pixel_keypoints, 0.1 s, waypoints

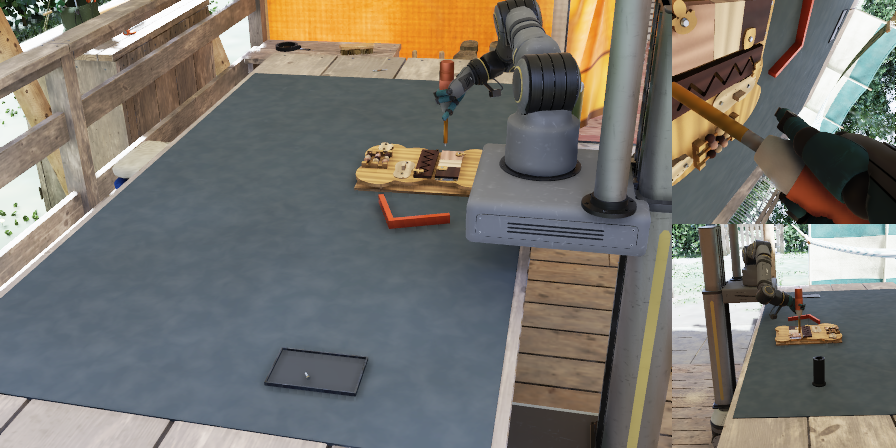R 227 -305 2049, -83 19 52, -38 49 -79, 0, tips 58 79 65, 17 26 67, 4 21 56. Base. Camera 831, -4 -89 -46

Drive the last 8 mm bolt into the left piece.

R637293501593311502591316502t496501502i501499493m500504495 B500500500
